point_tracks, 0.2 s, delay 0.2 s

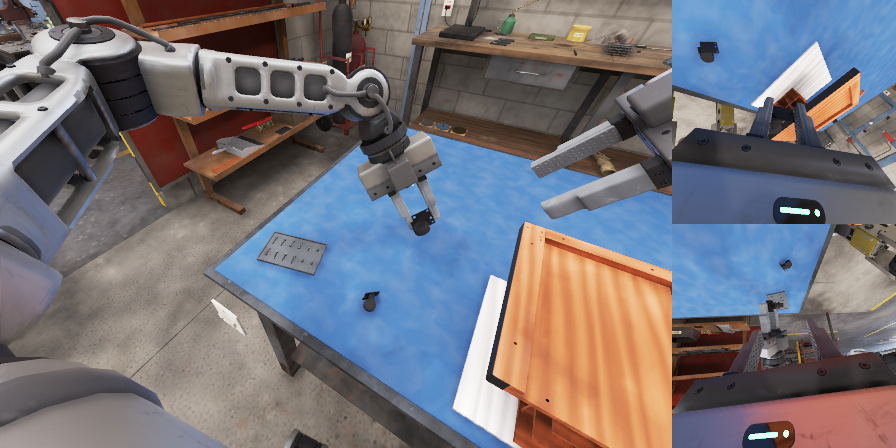R 234 -43 289, -58 39 72, -31 71 -64, 61. L 141 -13 439, 51 76 39, 86 -44 -27, 29. Base. Head 22 45. Camera 1277, 0 -71 -71
0: (733.6, 104.7, 0.203)
1: (544.1, 162.5, 0.315)
2: (559.6, 208.5, 0.263)
10: (389.3, 151.9, 0.392)
11: (435.2, 208.4, 0.432)
12: (406.8, 221.7, 0.446)
base: (0.000, 0.000, 0.000)
head: (0.381, 0.783)

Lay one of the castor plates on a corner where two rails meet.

0: (694.9, 100.0, 0.212)
1: (520.7, 152.8, 0.321)
2: (528.5, 192.3, 0.268)
10: (386.0, 142.2, 0.369)
11: (429.8, 203.7, 0.413)
12: (420.6, 212.2, 0.410)
